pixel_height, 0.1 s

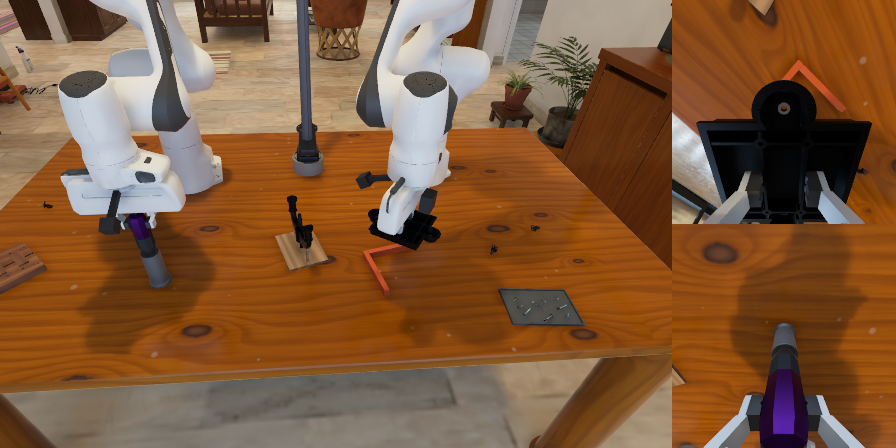R -390 498 617, 0 100 0, -100 0 -8, 32. L 144 498 630, 0 100 0, 50 0 86, 33. Camera 669, 1 63 78, 100 -1 0

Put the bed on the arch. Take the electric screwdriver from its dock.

R137221171500500500491 L378218177500514500491
